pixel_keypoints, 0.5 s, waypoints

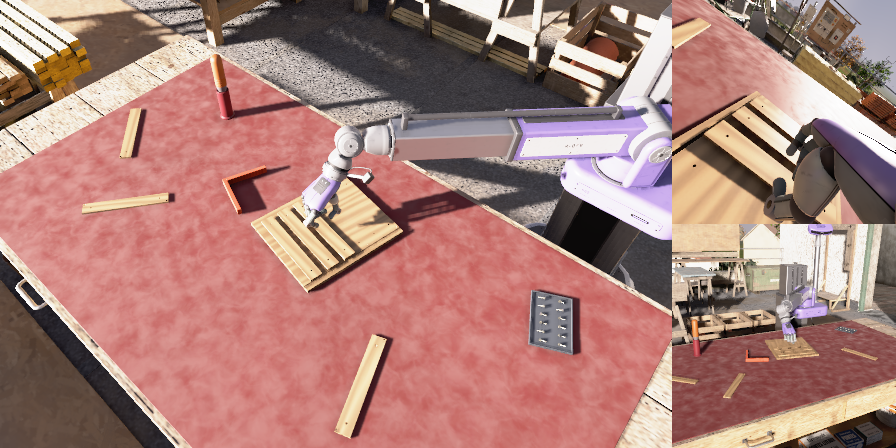R -32 -3 1363, 6 67 74, -77 50 -39, 16, tips 17 23 105, 17 72 105, 7 36 86, -9 31 78, -18 32 70. Base. Camera 1092, 0 -63 -77

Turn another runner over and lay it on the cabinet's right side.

R483448500491493499483501501t501500500i500500500m500500500r500500499l500500501 B501442499
